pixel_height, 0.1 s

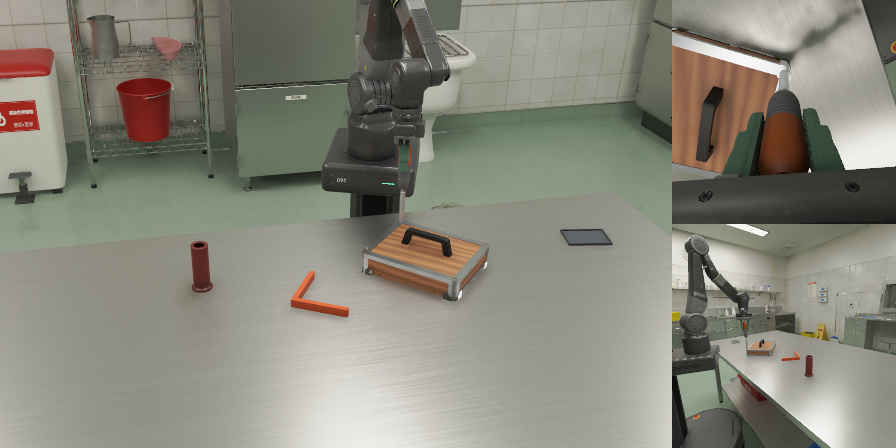R 180 792 1815, 1 100 -1, 17 1 99, 30. Base. Camera 1005, 1 47 88, 100 -1 0

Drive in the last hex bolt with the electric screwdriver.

R403164209501500500470 B500500500
